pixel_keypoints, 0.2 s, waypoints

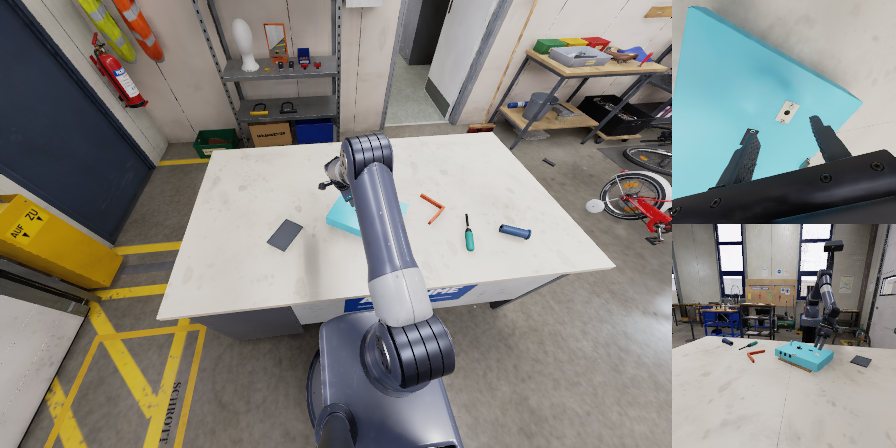R 61 -114 988, 27 36 89, -35 -83 44, 62. Base. Head -6 54. Camera 842, 0 -59 -81

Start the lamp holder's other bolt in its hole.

R505443498518472500506449502
